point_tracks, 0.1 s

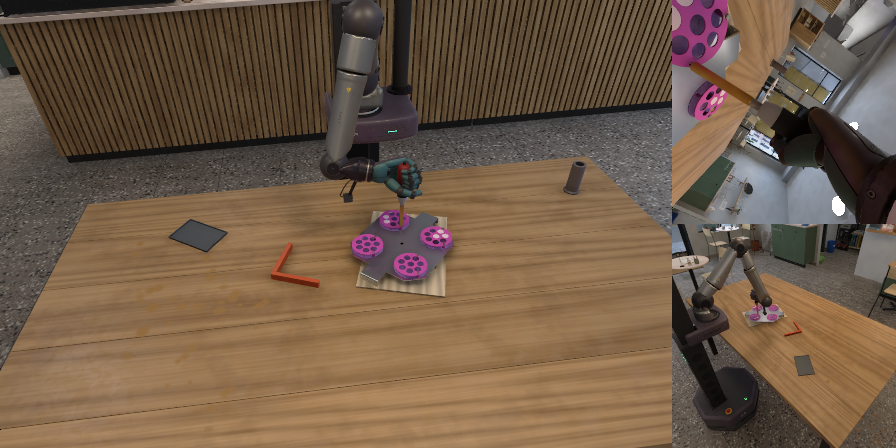R 220 -83 1194, 71 53 -46, 70 -44 56, 0, tips 36 62 103, 20 35 72, 5 34 71, -9 31 66, -22 31 61. Base. Camera 877, -4 -78 -62
0: (385.3, 168.5, 1.250)
1: (418.6, 192.4, 1.188)
2: (423.2, 189.2, 1.200)
3: (0.036, 0.062, 0.103)
4: (0.020, 0.035, 0.072)
5: (0.005, 0.034, 0.071)
6: (-0.009, 0.031, 0.066)
7: (-0.022, 0.031, 0.061)
base: (0.000, 0.000, 0.000)

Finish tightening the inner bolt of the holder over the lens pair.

0: (385.7, 169.7, 1.252)
1: (418.9, 193.5, 1.190)
2: (423.5, 190.4, 1.202)
3: (0.035, 0.064, 0.102)
4: (0.020, 0.046, 0.056)
5: (0.006, 0.044, 0.058)
6: (-0.010, 0.041, 0.052)
7: (-0.020, 0.040, 0.051)
